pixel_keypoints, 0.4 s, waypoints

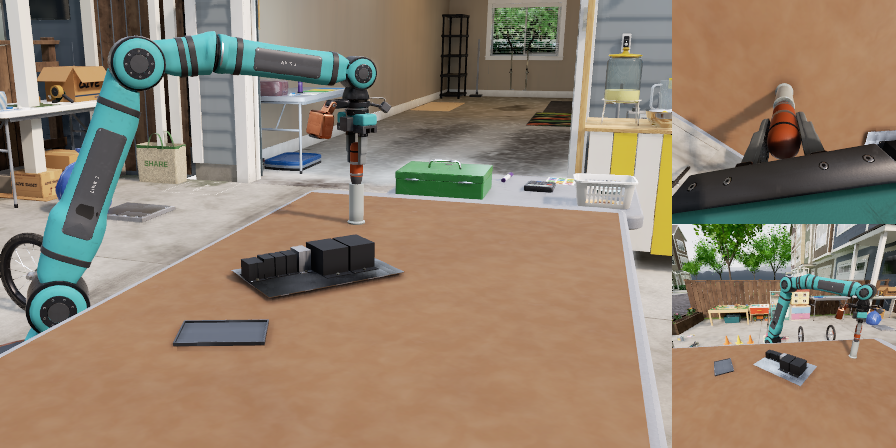R 55 -173 1893, 0 97 25, 61 20 -77, 35. Camera 475, 0 -97 -25

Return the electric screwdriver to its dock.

R520335500511401504529406496
